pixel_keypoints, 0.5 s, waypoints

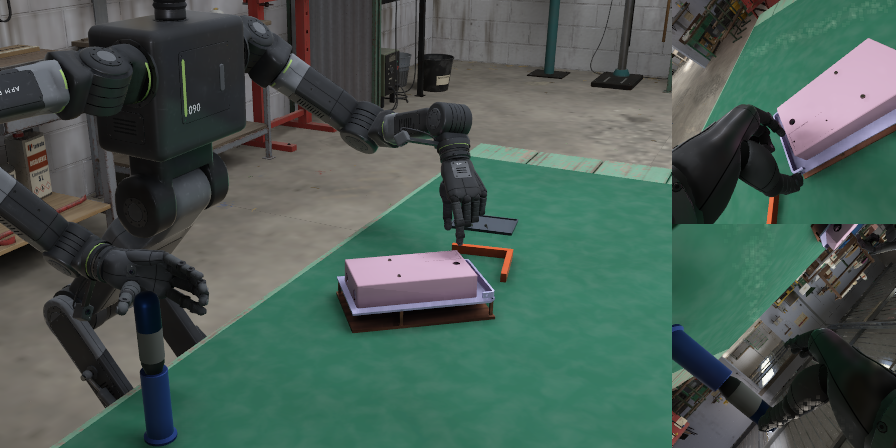R -257 123 1202, 40 34 -85, 90 1 43, 96, tips 15 -12 123, 21 106 124, 4 107 126, -12 107 122, -28 102 103. L 230 14 1586, 1 93 37, -18 -36 92, 40, tips 15 -9 124, 16 -84 126, 6 -44 74, -10 -40 66, -21 -39 59. Base. Camera 719, -1 -93 -37

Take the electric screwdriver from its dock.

R296594480259657483340653471t500500500i500500500m500499500r500499500l500502499 L619422500612502498620517502t500500500i500500500m500500500r500500499l500500500 B500500500
